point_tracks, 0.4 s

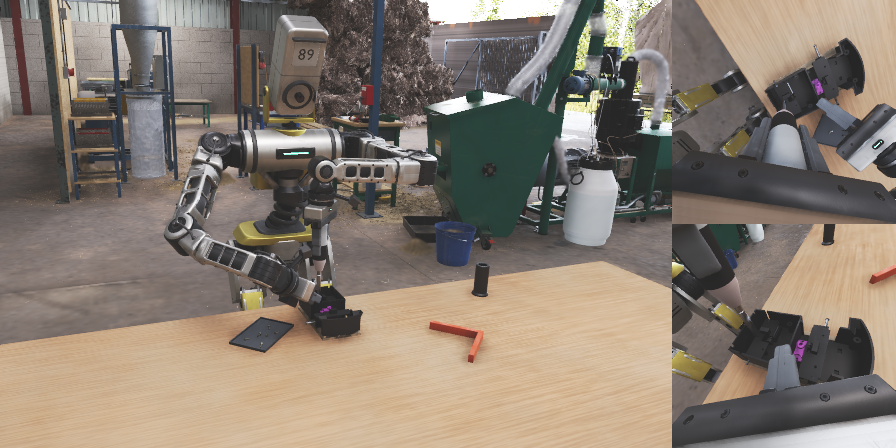R -51 185 1407, 50 38 78, 77 20 -60, 0. L -42 63 1458, -3 96 28, -34 26 -90, 36. Base. Camera 643, 3 -96 -28
0: (287.3, 282.6, 1.314)
1: (311.5, 295.9, 1.413)
2: (317.5, 298.1, 1.401)
10: (320.2, 202.5, 1.424)
11: (314.9, 250.6, 1.433)
12: (322.9, 244.2, 1.484)
base: (0.000, 0.000, 0.000)

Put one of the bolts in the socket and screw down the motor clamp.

0: (287.3, 285.2, 1.317)
1: (311.4, 298.4, 1.416)
2: (317.4, 300.6, 1.404)
10: (320.2, 205.7, 1.426)
11: (315.6, 253.0, 1.439)
12: (322.2, 247.7, 1.481)
